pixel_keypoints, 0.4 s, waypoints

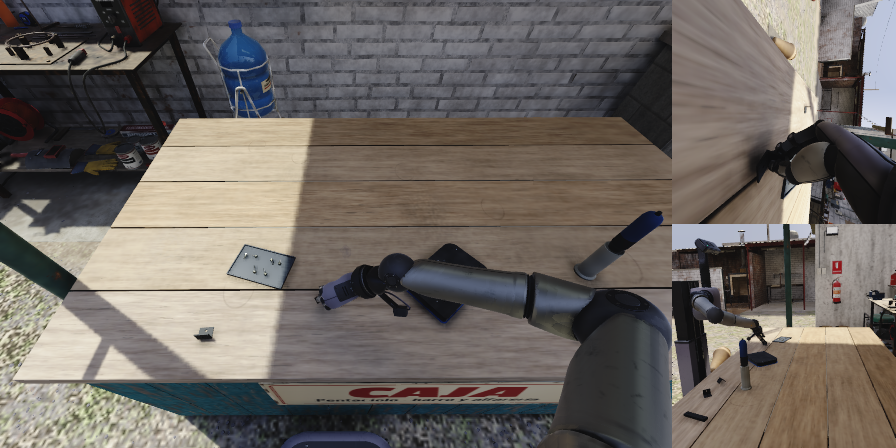R -15 162 664, -27 15 95, -88 37 -31, 0, tips 12 35 104, 19 45 105, 5 45 105, -9 36 47. Base. Head 0 50. Camera 641, 0 -64 -77

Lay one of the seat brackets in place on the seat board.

R515628515496604508490611507t502512495i499494497m499495498r500499500 B500500500
